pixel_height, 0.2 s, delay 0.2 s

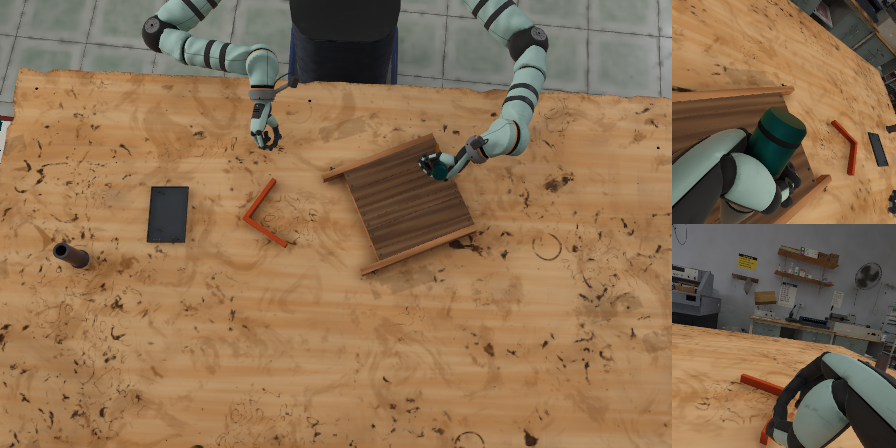R -143 1363 544, 39 74 -54, -54 -29 -79, 0, tips 15 33 90, 16 42 91, 5 37 58. L 206 1298 486, -92 22 33, 9 -69 72, 0, tips 12 -42 100, 19 -39 101, 4 -30 96. Base. Camera 1466, 1 97 25, 100 -1 0

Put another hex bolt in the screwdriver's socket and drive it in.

R274147103500500500501t500501500i500499499m500500500 L420162158500500499500t509488494i496513492m500503499
